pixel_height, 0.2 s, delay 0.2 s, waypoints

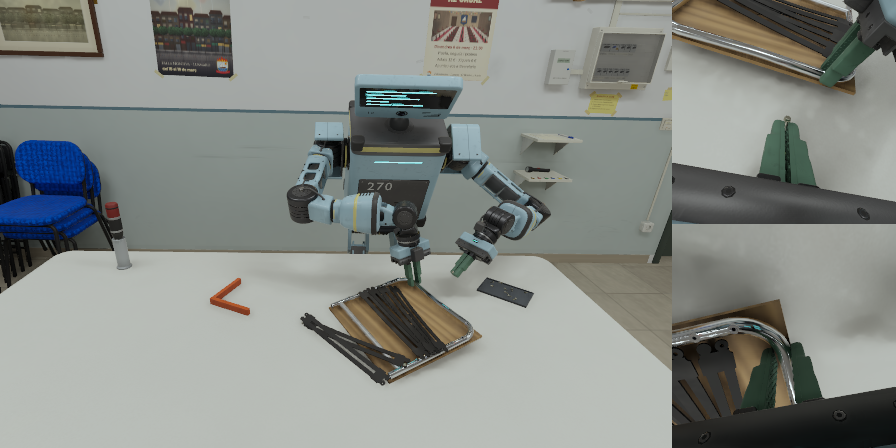R 249 597 1009, 21 97 -11, 88 -14 45, 16. L 375 571 1021, -64 67 -37, -51 -1 86, 2. Base. Camera 654, 1 38 92, 100 -2 0

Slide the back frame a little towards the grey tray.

R413279059499501501484 L458268092500500500498 B500500500
